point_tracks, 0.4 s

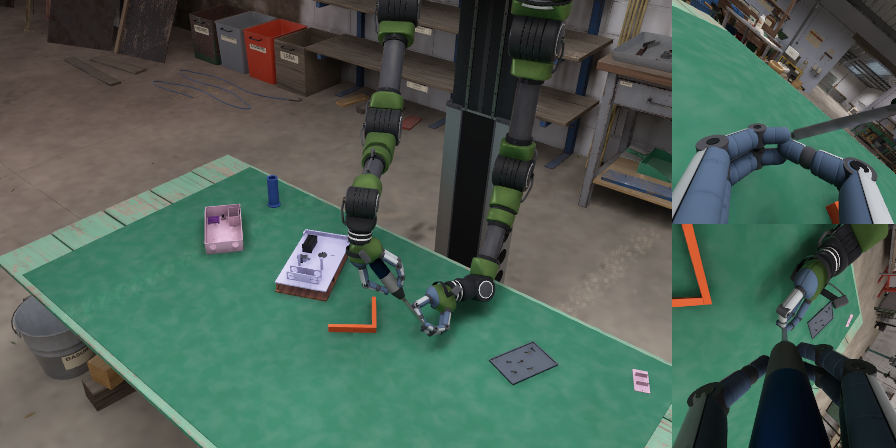R 141 155 1649, 60 75 27, 80 -55 -24, 26, tips 0 -22 144, 12 22 146, -12 21 146. L 227 274 1692, -52 62 -59, -78 -63 3, 0, tips 0 3 128, 12 -3 130, -12 -4 130. Base. Camera 1231, -1 -84 -55
0: (362.8, 248.8, 1.617)
1: (383.2, 288.6, 1.654)
2: (398.0, 279.2, 1.643)
3: (0.000, -0.022, 0.144)
4: (0.012, 0.022, 0.146)
5: (-0.012, 0.021, 0.146)
10: (441.3, 296.4, 1.763)
11: (419.0, 325.5, 1.692)
12: (425.0, 330.3, 1.692)
13: (0.000, 0.003, 0.128)
14: (0.012, -0.003, 0.130)
15: (-0.012, -0.004, 0.130)
base: (0.000, 0.000, 0.000)

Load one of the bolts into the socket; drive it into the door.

0: (362.8, 248.4, 1.616)
1: (385.6, 286.7, 1.652)
2: (395.6, 280.3, 1.645)
3: (0.000, -0.003, 0.137)
4: (0.012, 0.005, 0.140)
5: (-0.012, 0.007, 0.141)
10: (437.7, 291.0, 1.760)
11: (419.8, 325.3, 1.694)
12: (426.5, 328.9, 1.694)
13: (0.000, 0.000, 0.126)
14: (0.012, 0.000, 0.128)
15: (-0.012, 0.000, 0.128)
